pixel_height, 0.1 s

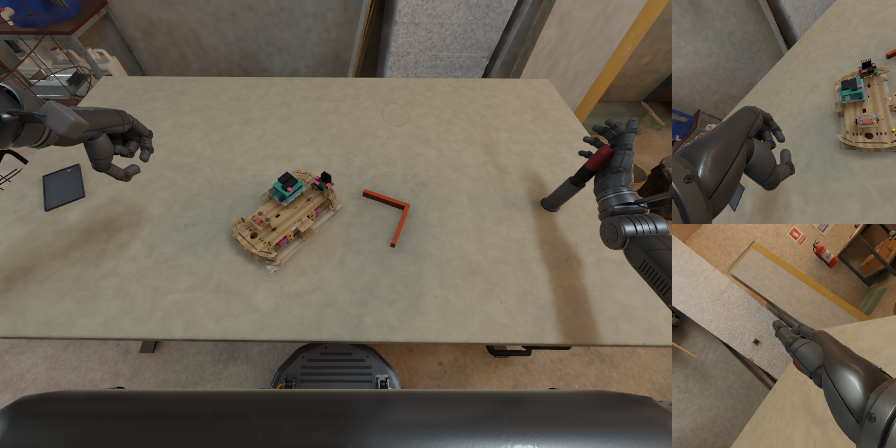R 552 401 473, -57 -9 82, 82 -11 56, 9, tips 66 92 82, 28 118 113, 5 114 121, -15 96 114, -33 76 96. L -331 331 319, 0 100 0, -18 0 -98, 4, tips 18 -33 107, 18 -61 108, 6 -44 74, -10 -40 66, -21 -39 59. Base. Head 0 55. Camera 588, 0 85 53, 100 0 0

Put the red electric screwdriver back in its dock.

R581138187500500500537t503496503i506527481m501542479r492549482l486544490 L141167258500500500499t500500500i500500500m500500500r500500500l500500500 B500500500
